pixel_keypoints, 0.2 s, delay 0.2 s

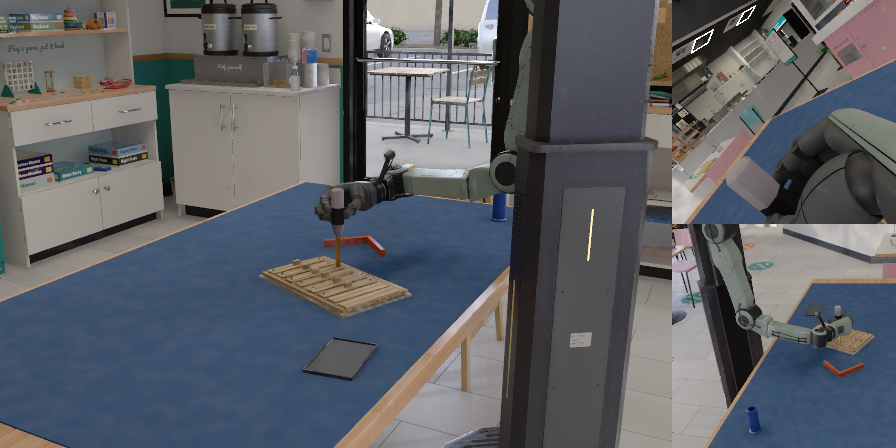R 5 -28 1807, -14 47 -87, -99 -2 15, 23, tips 19 36 148, 31 77 150, 8 78 150, -14 52 67. Base. Camera 637, -1 -96 -28

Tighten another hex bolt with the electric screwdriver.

R520446482517489488506486486t503538484i497479492m500480491r500500500 B500500500
